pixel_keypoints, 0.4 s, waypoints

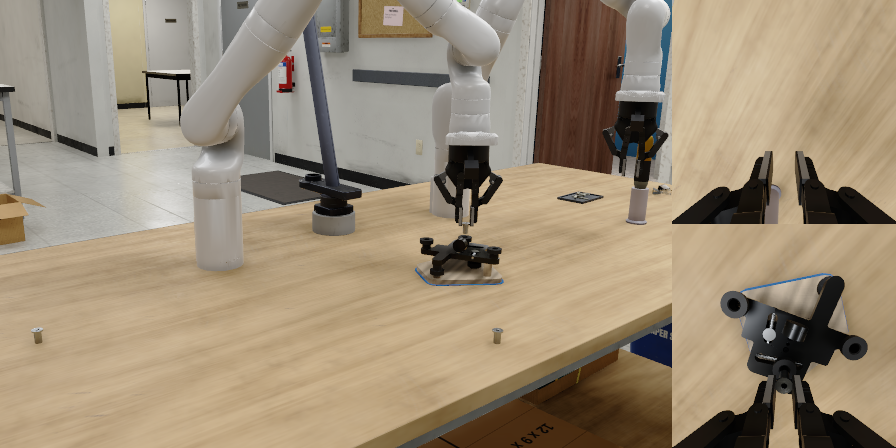R 250 -22 1302, 1 97 26, -99 -2 12, 15. L 636 -128 1466, 0 97 26, -92 -10 37, 20. Camera 1189, 0 -97 -26

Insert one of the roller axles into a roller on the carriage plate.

R631395501633488502623487501 L798327500782409500802411500
